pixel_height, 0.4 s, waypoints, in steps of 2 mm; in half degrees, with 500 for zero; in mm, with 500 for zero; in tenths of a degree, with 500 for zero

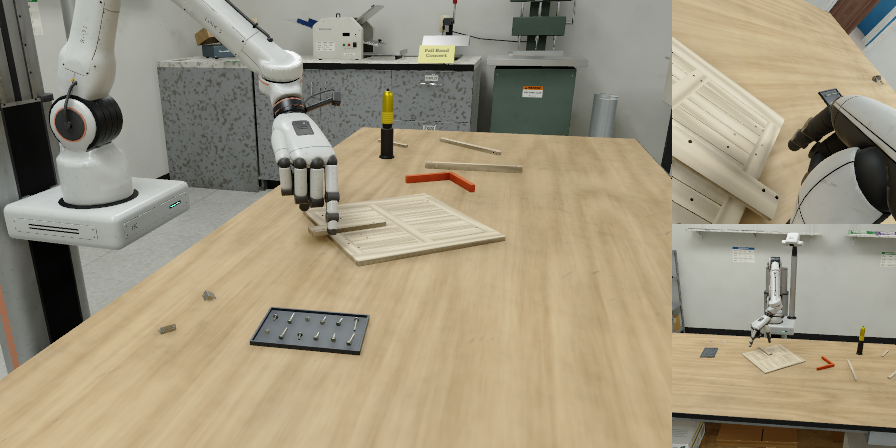R -41 355 1033, 1 100 -2, 37 -2 -93, 96, tips 22 -14 176, 21 146 177, 9 62 105, -14 57 94, -30 56 84. Base. Camera 1167, 0 34 94, 100 1 0

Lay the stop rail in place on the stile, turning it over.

R317209409500500500468t500523501i500474501m500500500r500500500l500500499 B500500500
